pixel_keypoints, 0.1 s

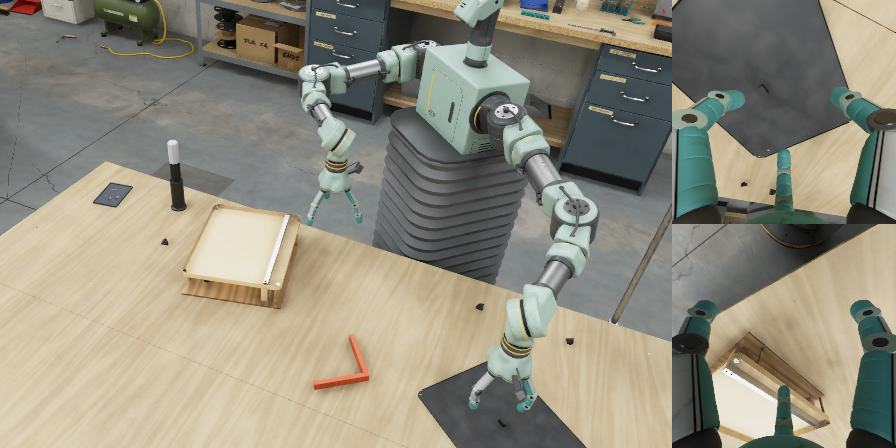R -12 -36 1736, -8 79 61, 19 61 -77, 142, tips 0 -82 147, 72 41 146, -71 41 147. L 346 364 1301, -8 78 62, -88 23 -41, 98, tips 0 62 147, 47 -27 147, -47 -27 147. Base. Camera 1162, 8 -79 -61

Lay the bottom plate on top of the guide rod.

R498428500i500500500m500500500 L686716522653780523687755518t500492500i490506499m510506499 B500500500
